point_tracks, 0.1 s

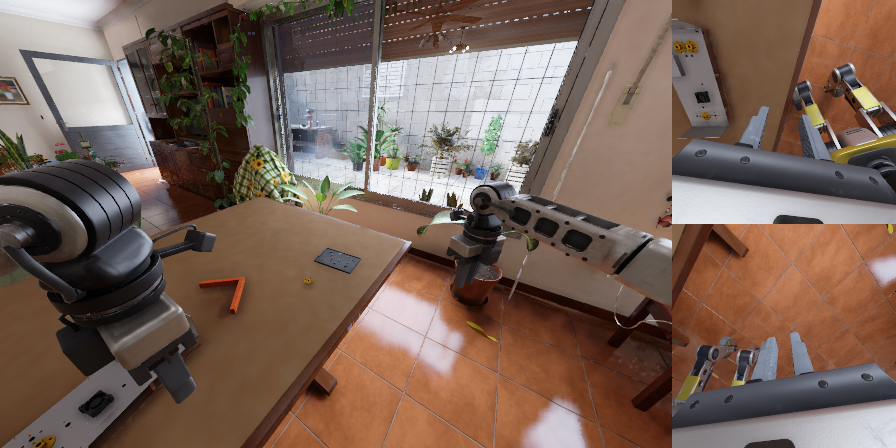R 307 135 539, -1 89 46, 93 -16 33, 20. L -191 173 259, 1 88 47, 83 26 -50, 43. Base. Head -1 27. Camera 502, 0 -89 -46
0: (477.9, 236.0, 0.484)
1: (456.6, 281.1, 0.532)
2: (468.8, 277.2, 0.545)
10: (124.3, 297.1, 0.203)
11: (183.7, 389.8, 0.244)
12: (158.7, 357.6, 0.275)
base: (0.000, 0.000, 0.000)
head: (-0.011, 0.479)

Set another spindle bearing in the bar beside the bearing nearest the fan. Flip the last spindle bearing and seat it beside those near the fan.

0: (470.1, 234.4, 0.490)
1: (449.9, 279.2, 0.538)
2: (461.9, 275.1, 0.552)
10: (113.9, 300.5, 0.200)
11: (176.7, 393.2, 0.241)
12: (150.7, 361.4, 0.271)
base: (0.019, 0.001, 0.108)
